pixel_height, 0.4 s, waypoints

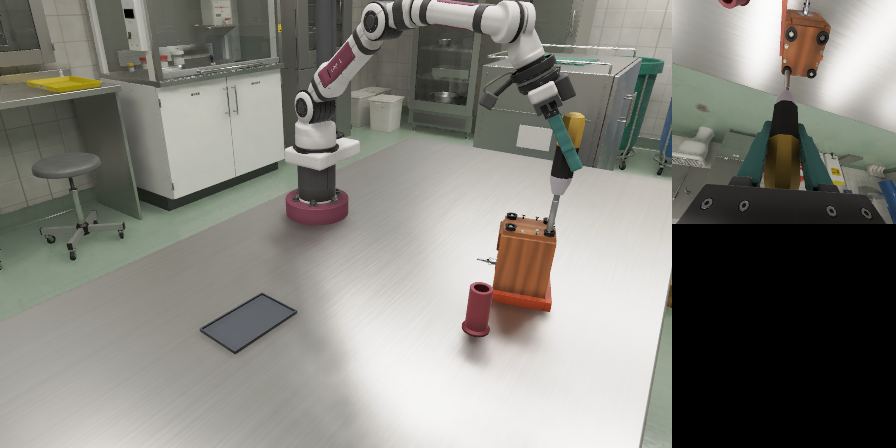R 394 242 762, 49 85 -18, 34 0 94, 34. Camera 530, 0 43 90, 100 0 0

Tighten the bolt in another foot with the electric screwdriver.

R573158288500500500467
